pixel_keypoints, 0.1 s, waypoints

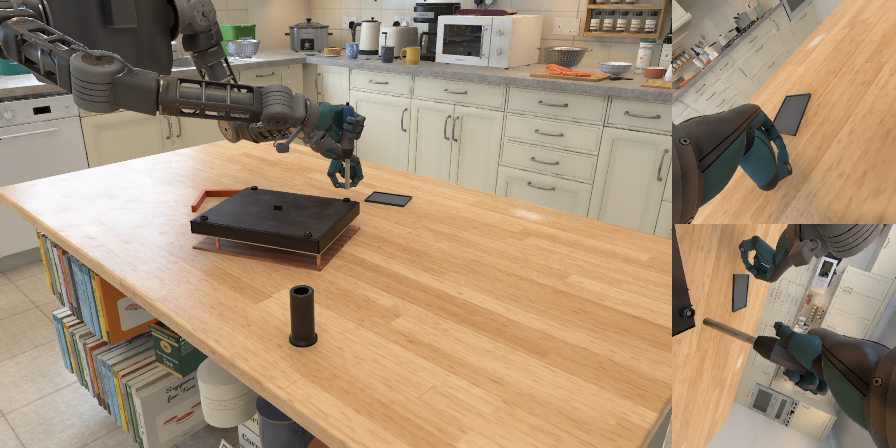R 76 -193 1238, 91 39 -12, 27 -34 90, 0, tips 65 96 78, 21 32 75, 5 29 62, -11 31 64. L 28 -94 1503, 3 92 38, -93 16 -32, 0, tips 18 -41 105, 19 -53 107, 7 -45 63, -10 -44 56. Base. Camera 521, -1 -92 -38

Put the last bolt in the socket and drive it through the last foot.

R485341500532372500534369500t499499502i500501495m500503496r500503496 L497393506495457506502456505t500496498i501506496m500501501r500501500 B500500500
